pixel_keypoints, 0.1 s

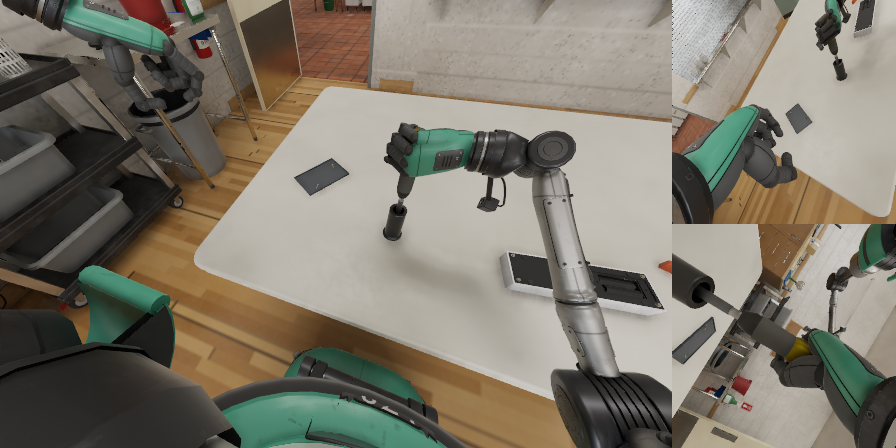R 103 -153 425, -49 -60 64, -86 45 -24, 0, tips 35 63 103, 20 36 70, 6 36 69, -9 32 63, -22 32 59. L -262 -196 374, 5 58 81, -86 44 -25, 16, tips 17 -25 106, 17 -68 108, 6 -43 74, -10 -41 66, -21 -40 59. Base. Head 20 46. Camera 493, -5 -58 -81

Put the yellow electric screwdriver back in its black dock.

R598434545556390538548395538t499503498i502508485m499510488r499511492l500507490 L283178499t500500500i500500500m500500500l500500500 B500500500
